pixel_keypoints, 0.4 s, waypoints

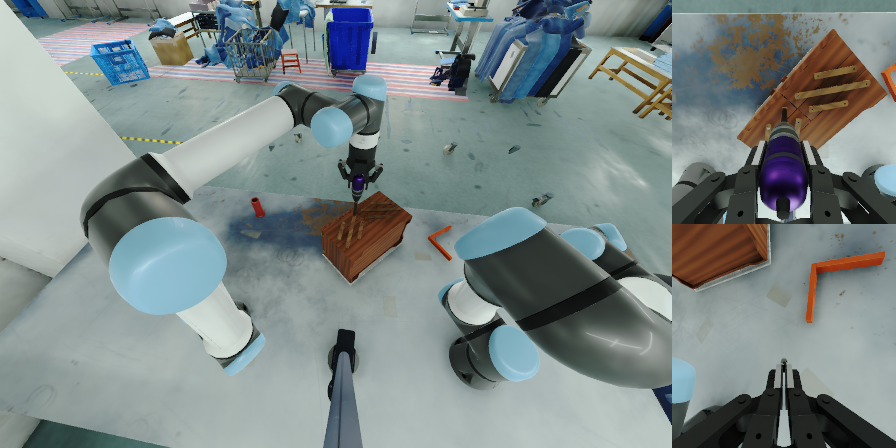R 544 132 783, -54 35 77, 75 -22 63, 2. L 71 -129 715, -2 61 79, 99 12 -8, 36. Camera 856, 0 -60 -80

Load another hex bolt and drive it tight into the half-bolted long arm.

R681536503637546493638544486 L525389499528439500513436499
